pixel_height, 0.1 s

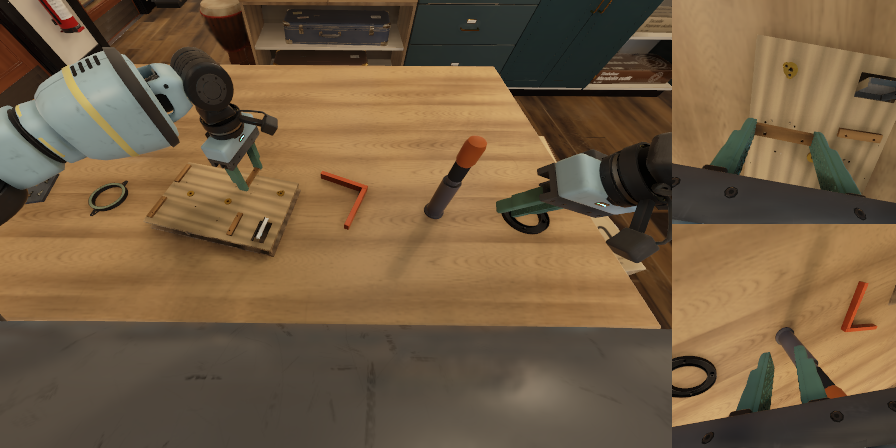R 293 322 224, -31 90 32, -94 -33 2, 23. L -197 404 374, 3 100 0, -30 1 -95, 58. Base. Camera 492, 0 86 51, 100 0 0

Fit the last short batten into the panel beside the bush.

R512207170 L250177072500492504490 B500500500
